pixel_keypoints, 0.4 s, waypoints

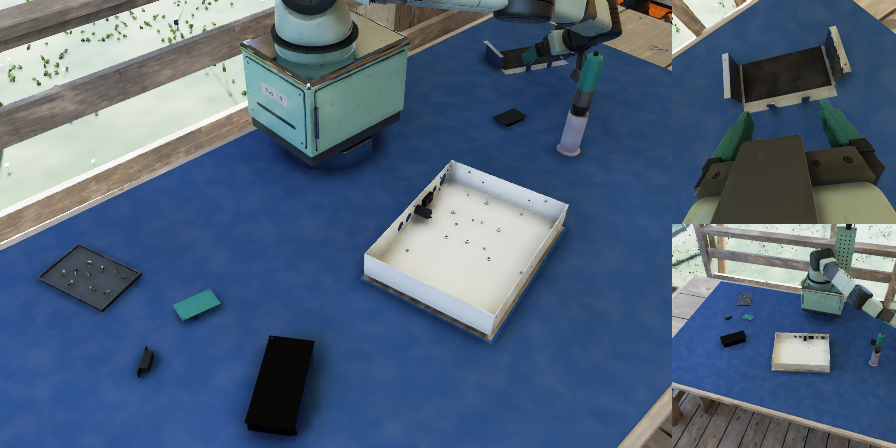R 506 -404 1585, -19 6 98, 96 -18 20, 94. Camera 830, 0 -74 -68

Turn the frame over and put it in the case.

R728233530681262527722253528
